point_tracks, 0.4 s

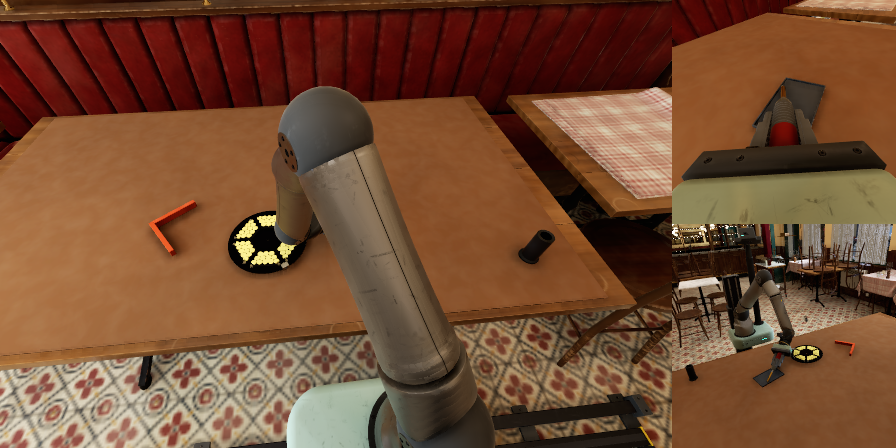R 41 -42 825, 61 -22 76, 73 52 -44, 30. Base. Camera 652, 0 -64 -77
0: (321.8, 216.9, 0.735)
1: (343.4, 203.3, 0.836)
2: (357.0, 212.4, 0.815)
base: (0.000, 0.000, 0.000)

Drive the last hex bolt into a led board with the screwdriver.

0: (329.7, 214.2, 0.739)
1: (354.1, 203.6, 0.834)
2: (359.7, 207.2, 0.825)
